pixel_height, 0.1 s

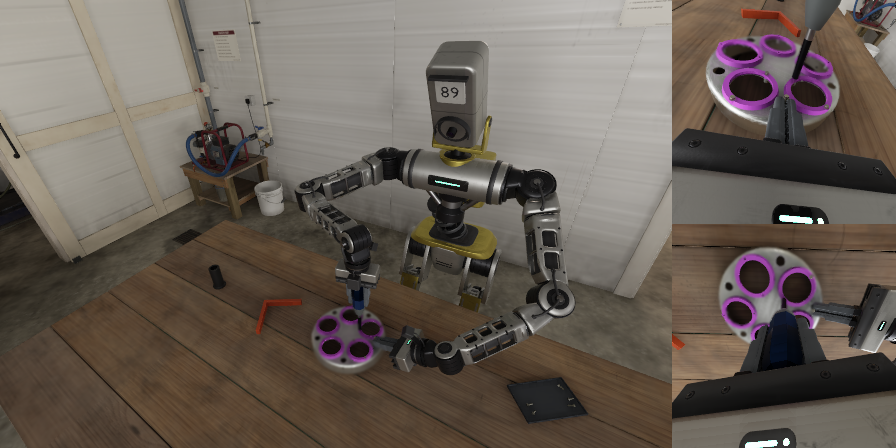R 17 686 673, 0 100 0, 94 0 -33, 34. L 67 806 622, -76 36 54, 58 0 81, 2. Base. Camera 854, -4 54 84, 100 7 0

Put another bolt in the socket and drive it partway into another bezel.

R358297172500500500490 L378342043499500499498 B500500500
